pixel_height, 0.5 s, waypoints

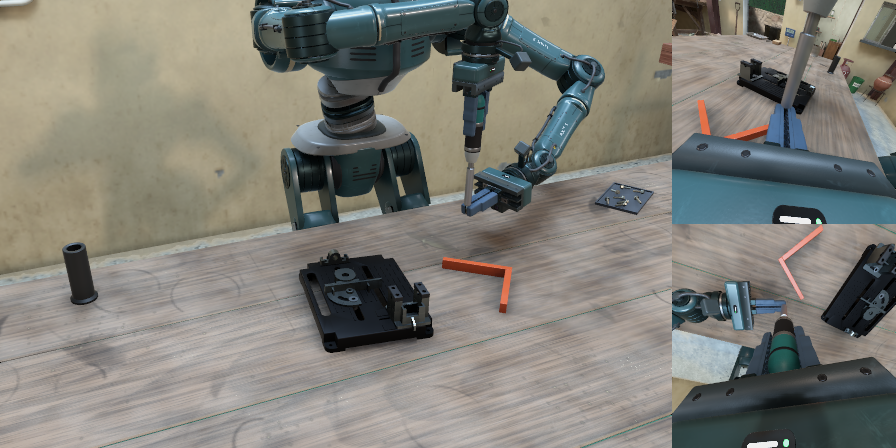R 253 378 1136, 1 100 0, -61 0 -79, 30. L 262 548 1140, -78 17 -60, -61 0 79, 4. Base. Camera 655, 0 45 89, 100 0 0

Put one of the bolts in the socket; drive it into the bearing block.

R473125277500500501470 L469208107500500499514 B500500500
